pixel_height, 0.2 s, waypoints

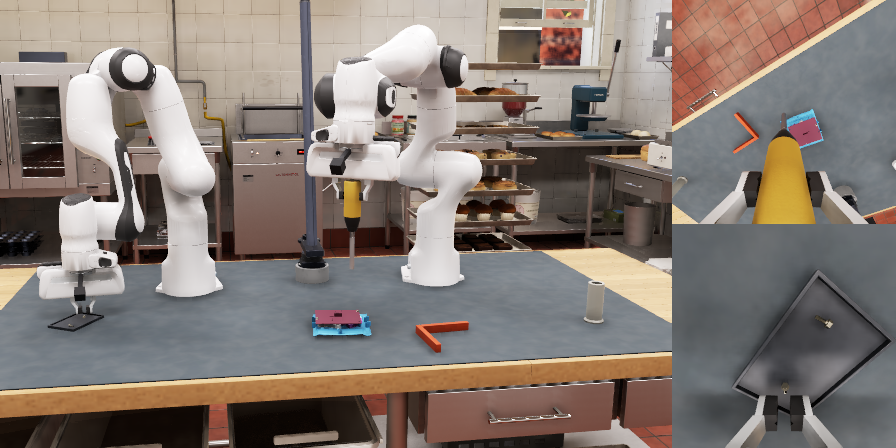R -631 585 1773, 0 100 0, -96 0 -26, 10. L 36 256 1556, -2 100 -4, -93 0 36, 37. Camera 612, 0 20 98, 100 0 0

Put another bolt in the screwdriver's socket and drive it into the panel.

R083310021 L351193357500500500490
